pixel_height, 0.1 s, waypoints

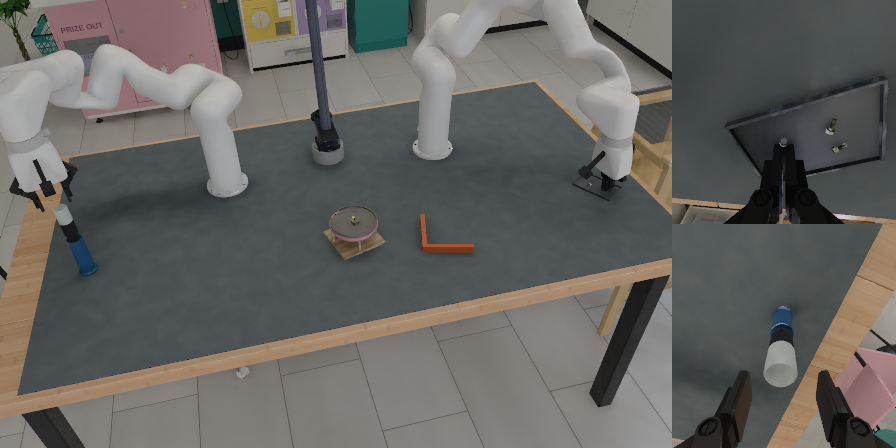R -720 832 1091, 0 100 0, -85 0 -53, 56. L 719 1052 1337, 12 99 6, -41 0 91, 2. Camera 1082, -4 66 75, 100 6 0

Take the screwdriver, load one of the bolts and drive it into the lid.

R061209205500501500500 L607181030500499500498
